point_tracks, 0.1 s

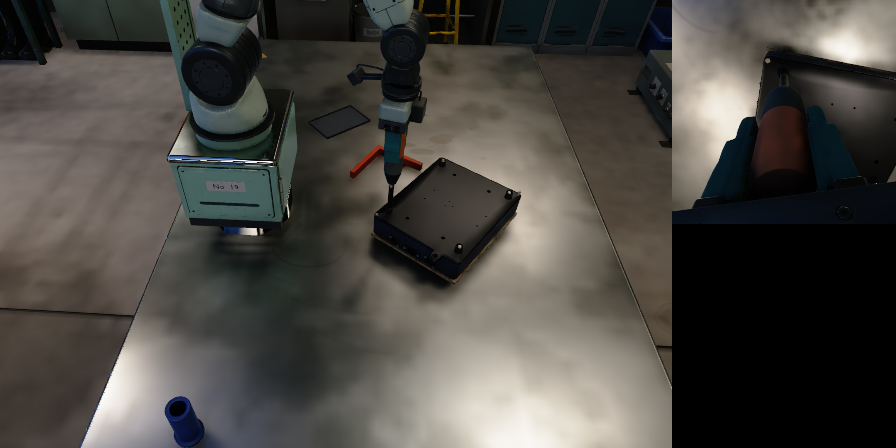R 113 -143 991, 1 69 72, 33 -68 65, 37. Camera 831, -1 -71 -71
0: (399.2, 93.3, 0.904)
1: (390.2, 157.0, 0.972)
2: (397.9, 139.6, 1.009)

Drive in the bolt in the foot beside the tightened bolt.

0: (399.3, 94.2, 0.905)
1: (392.7, 152.0, 0.985)
2: (395.4, 145.9, 0.998)
